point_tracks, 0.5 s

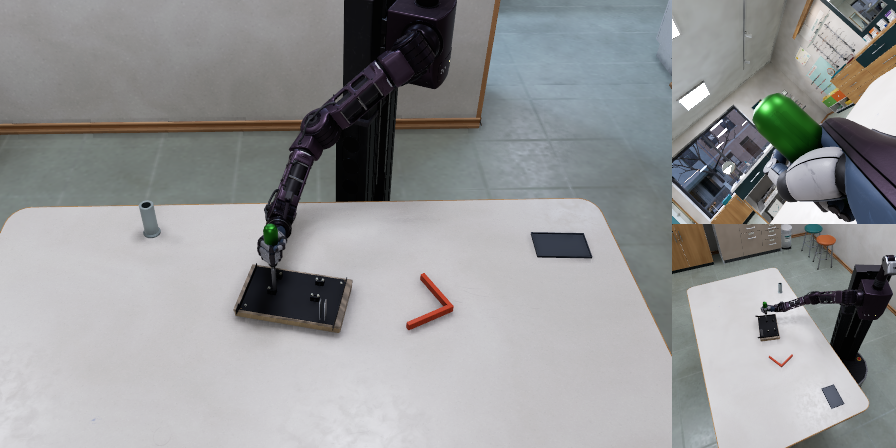R -119 74 1622, 56 48 -67, -82 26 -50, 0, tips 29 54 86, 17 31 57, 5 30 57, -8 26 54, -18 26 51. Base. Camera 1328, 1 -75 -66
0: (257.8, 229.6, 1.703)
1: (287.0, 253.7, 1.627)
2: (279.5, 256.2, 1.617)
3: (0.029, 0.054, 0.086)
4: (0.017, 0.031, 0.057)
5: (0.005, 0.030, 0.057)
6: (-0.008, 0.026, 0.054)
7: (-0.018, 0.026, 0.051)
base: (0.000, 0.000, 0.000)

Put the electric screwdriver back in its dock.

0: (257.4, 226.7, 1.697)
1: (287.1, 250.6, 1.622)
2: (279.6, 253.1, 1.612)
3: (0.029, 0.055, 0.085)
4: (0.017, 0.039, 0.046)
5: (0.005, 0.040, 0.049)
6: (-0.009, 0.036, 0.046)
7: (-0.018, 0.034, 0.039)
